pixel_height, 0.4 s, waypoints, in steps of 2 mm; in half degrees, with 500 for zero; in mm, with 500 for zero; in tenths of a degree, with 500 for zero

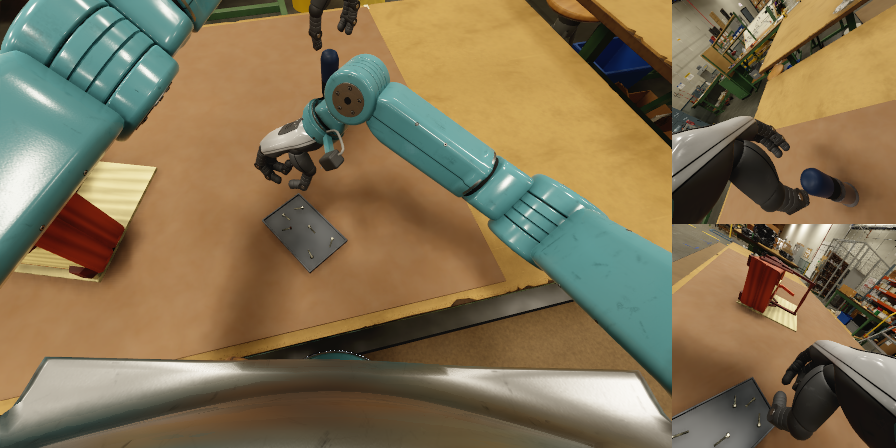R -90 435 304, -8 98 -20, -93 0 37, 5, tips 18 32 107, 18 61 108, 7 43 74. L -7 304 542, -5 100 -3, -64 -5 -77, 60, tips 15 -9 124, 24 -84 125, 6 -84 126. Base. Camera 1279, 0 89 46, 100 0 0

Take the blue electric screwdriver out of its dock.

R285184422500500500501t500500500i500500500m500500500 L329061467501499501501t500500500i500500500m500500500 B500500500
